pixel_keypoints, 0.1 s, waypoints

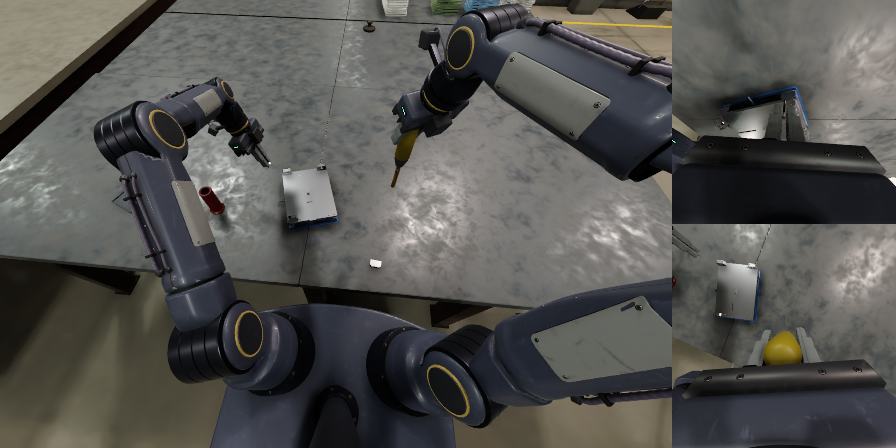R 146 -186 518, -16 15 98, 92 -33 20, 34. L -227 -201 797, 35 56 75, 23 -83 51, 6. Base. Camera 691, 0 -51 -86

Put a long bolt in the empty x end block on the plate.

R601309497564367503572363491 L428358522454398508453404514 B500500500
